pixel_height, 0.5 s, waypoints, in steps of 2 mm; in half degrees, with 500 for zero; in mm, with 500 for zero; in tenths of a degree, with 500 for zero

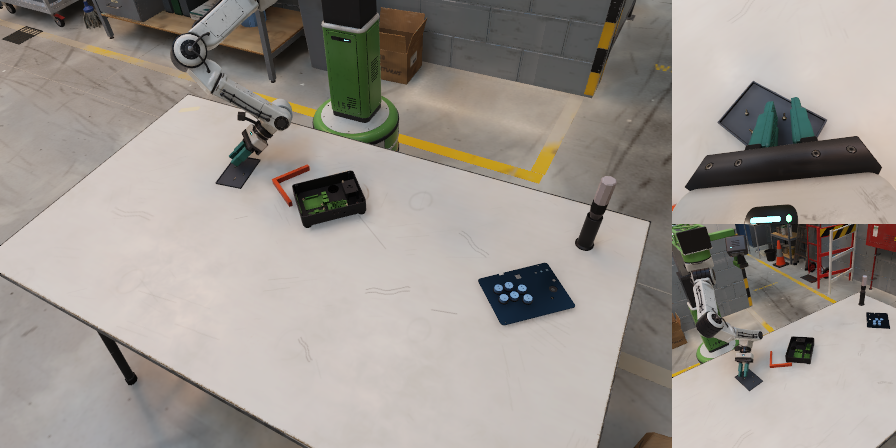R -443 1101 1369, -77 57 -28, -34 -1 94, 22. Base. Camera 1897, -7 73 68, 100 9 0

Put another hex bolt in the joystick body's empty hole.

R235161393500503499492 B500500500
